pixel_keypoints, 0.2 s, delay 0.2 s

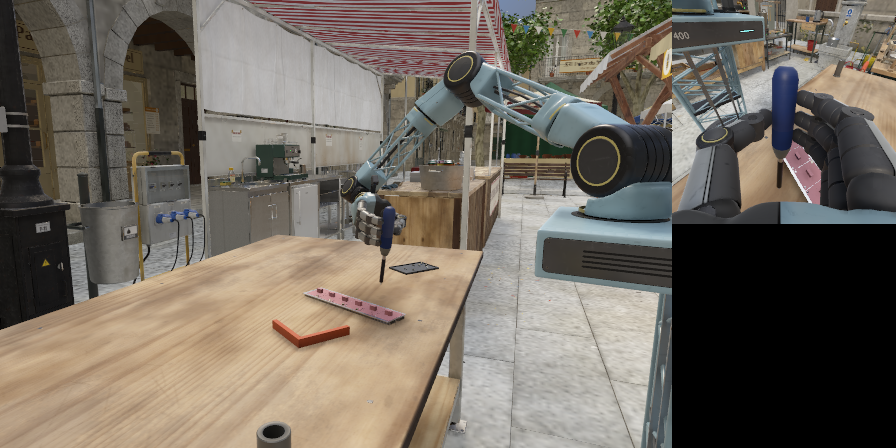R 130 15 1174, 23 41 -88, -97 4 -23, 25, tips 0 -26 175, 30 23 178, 0 22 178, -30 22 178. Base. Camera 1177, 0 -99 -16

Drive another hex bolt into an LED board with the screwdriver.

R538490480546508465534509475t500525490i500487496m500486495r500486495 B500500500
